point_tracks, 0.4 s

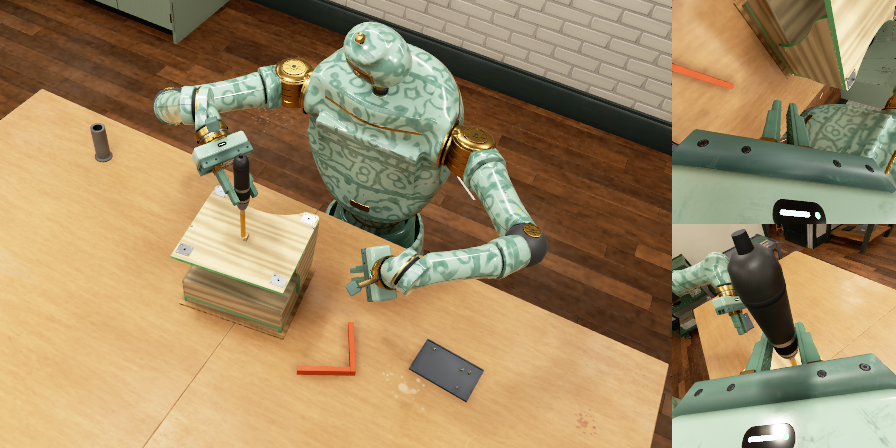R -185 -58 1442, 47 88 -11, -82 38 -42, 31. L 46 111 1566, -44 9 89, -13 -99 4, 10. Camera 1442, 8 -66 -75
0: (215.8, 142.2, 1.456)
1: (253.9, 189.2, 1.453)
2: (231.4, 198.6, 1.431)
10: (383.7, 272.2, 1.459)
11: (355.2, 267.2, 1.567)
12: (356.9, 280.7, 1.565)

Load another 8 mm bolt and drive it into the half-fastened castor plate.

0: (169.0, 150.5, 1.451)
1: (203.8, 199.3, 1.445)
2: (184.6, 206.8, 1.428)
10: (404.1, 283.1, 1.483)
11: (375.6, 290.5, 1.589)
12: (385.9, 298.9, 1.592)
